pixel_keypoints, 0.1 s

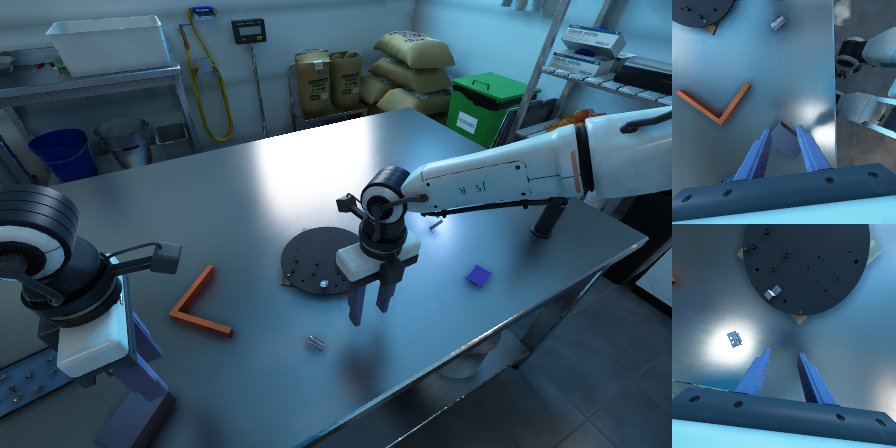R 61 160 579, -4 77 64, 87 -29 40, 50. L -248 199 424, 0 75 67, 50 58 -65, 46. Base. Head 0 41. Camera 1308, 0 -75 -66

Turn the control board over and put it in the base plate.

R565550528539621535572610514 L274647501 B500500500 E501500
